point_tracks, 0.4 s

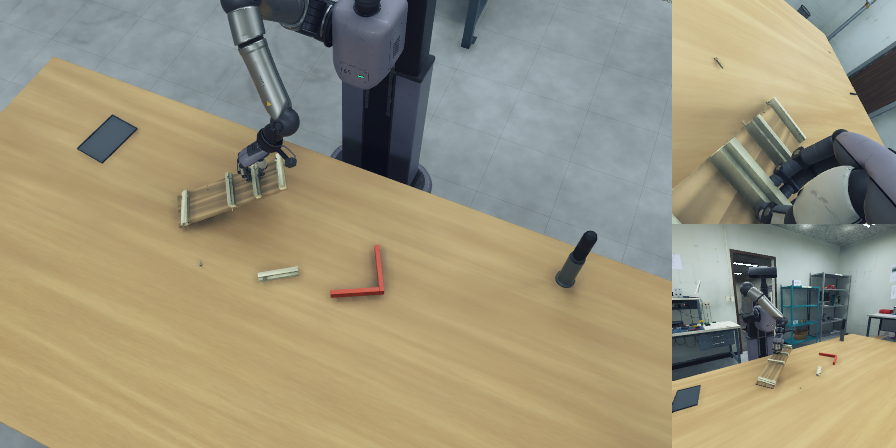R -209 -121 1787, 3 54 84, -98 17 -7, 8, tips 11 27 104, 18 48 105, 4 48 106, -11 48 103. Base. Camera 1552, -1 -53 -85
0: (247.1, 146.2, 1.686)
1: (258.9, 174.9, 1.788)
2: (247.9, 176.6, 1.786)
3: (0.011, 0.027, 0.104)
4: (0.018, 0.048, 0.105)
5: (0.004, 0.048, 0.106)
6: (-0.011, 0.048, 0.103)
base: (0.000, 0.000, 0.000)

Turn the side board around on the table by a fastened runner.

0: (248.7, 148.9, 1.696)
1: (258.6, 178.9, 1.796)
2: (251.0, 178.0, 1.798)
3: (0.012, 0.039, 0.100)
4: (0.017, 0.043, 0.103)
5: (0.004, 0.045, 0.104)
6: (-0.011, 0.043, 0.101)
